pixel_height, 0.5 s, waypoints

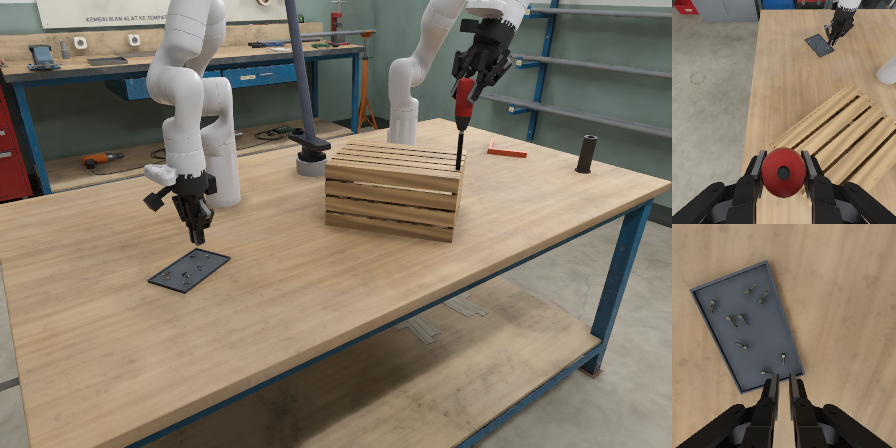R -300 476 925, 0 100 1, -72 0 69, 11. L 278 195 1041, -43 84 -31, -58 0 82, 37. Camera 534, 0 44 90, 100 0 0

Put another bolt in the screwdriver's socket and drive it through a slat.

R196232058 L465092332501500499490
